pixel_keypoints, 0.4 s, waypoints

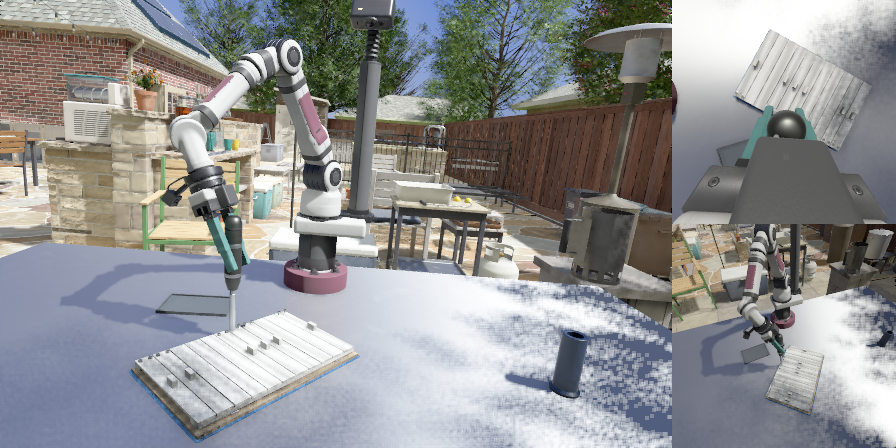R -179 68 756, 35 94 6, -33 18 -93, 31. Camera 396, 7 -97 -21

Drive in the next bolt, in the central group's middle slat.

R378467502405557484398562522
